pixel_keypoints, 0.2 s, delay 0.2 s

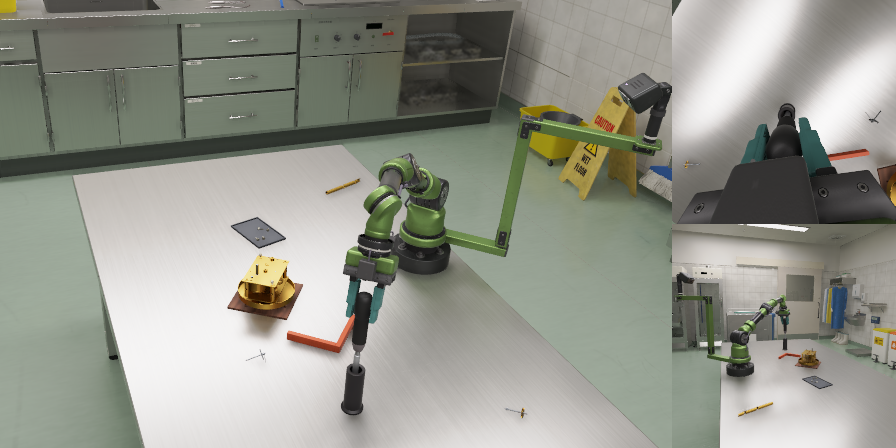R 51 174 1386, -17 97 20, -95 -22 24, 37. Camera 1079, 7 -87 -50

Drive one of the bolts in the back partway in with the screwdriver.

R541512493534603493524600486
